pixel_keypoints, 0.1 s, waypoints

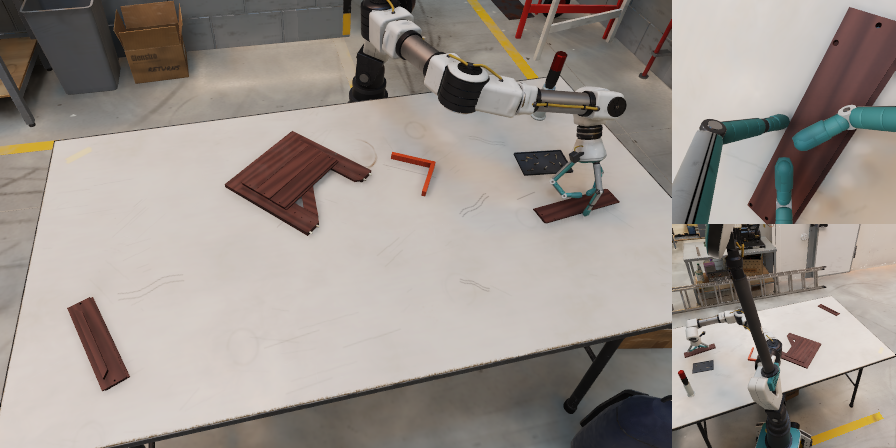R 674 -33 1375, 12 94 33, -21 -30 93, 8, tips 0 0 199, 14 8 145, -14 8 146. Base. Camera 1783, 1 -66 -76

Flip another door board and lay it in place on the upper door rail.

R738400516740467514731461519t500500500i500500500m500500500 B500500500
